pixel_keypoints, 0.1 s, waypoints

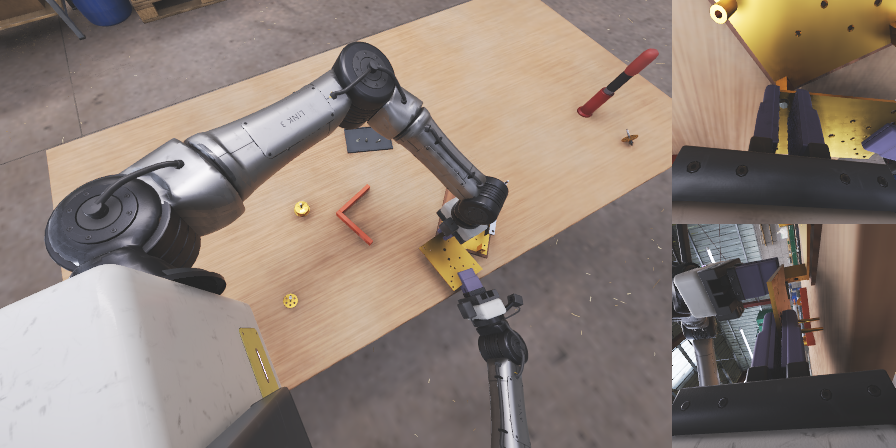R 325 128 658, -31 -88 35, 0 37 93, 3. L 292 18 685, 0 37 93, 49 81 -32, 12. Base. Head 62 68. Camera 698, 0 -37 -93

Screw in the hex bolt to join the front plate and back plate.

R652647501632572490624576511 L632480502614516502606501501 B500500500 E497500
